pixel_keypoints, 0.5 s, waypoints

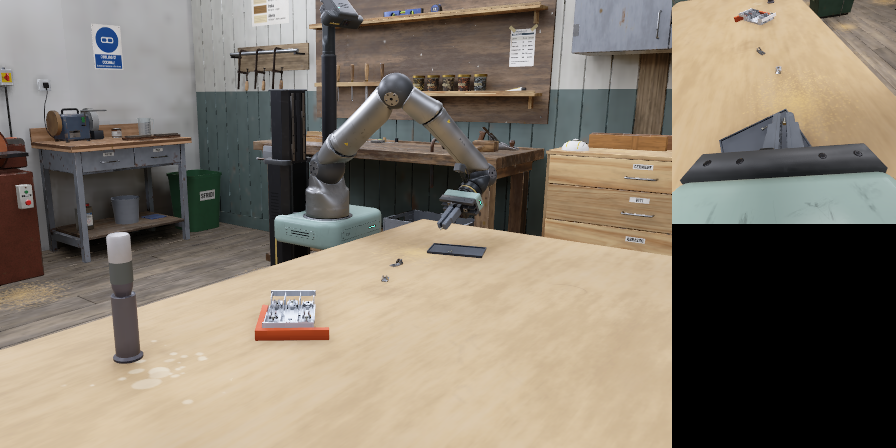R 299 0 1655, -61 64 -47, -70 -15 70, 6. Base. Camera 430, 0 -98 -22

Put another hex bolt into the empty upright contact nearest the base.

R626454428598506463595504463 B500501500
